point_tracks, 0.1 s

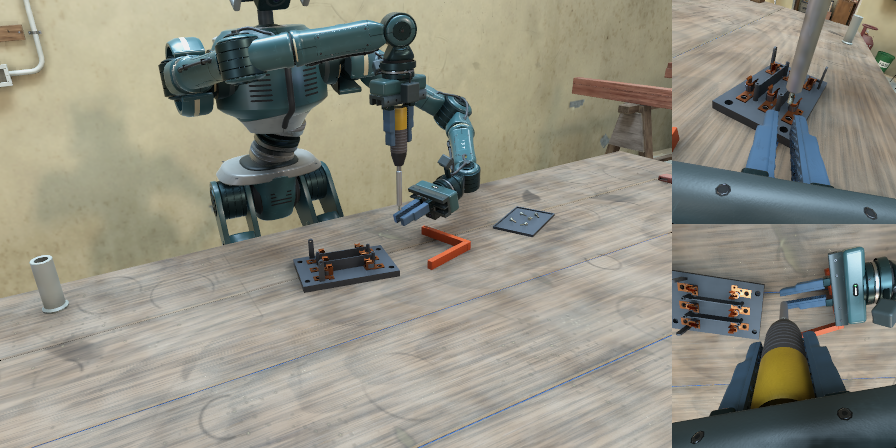R 129 -177 1080, 6 91 40, 81 -28 51, 35. L 146 -13 1159, -78 47 -41, -58 -29 76, 13. Base. Camera 529, -6 -92 -40
0: (397.1, 76.6, 1.032)
1: (387.5, 139.2, 1.066)
2: (407.6, 134.0, 1.094)
10: (439.6, 192.7, 1.208)
11: (396.5, 214.9, 1.171)
12: (406.5, 219.2, 1.146)
base: (0.000, 0.000, 0.000)

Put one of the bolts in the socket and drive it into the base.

0: (394.5, 76.8, 1.031)
1: (387.8, 138.8, 1.069)
2: (402.6, 135.0, 1.089)
10: (442.1, 191.0, 1.212)
11: (399.2, 213.0, 1.176)
12: (409.2, 217.2, 1.150)
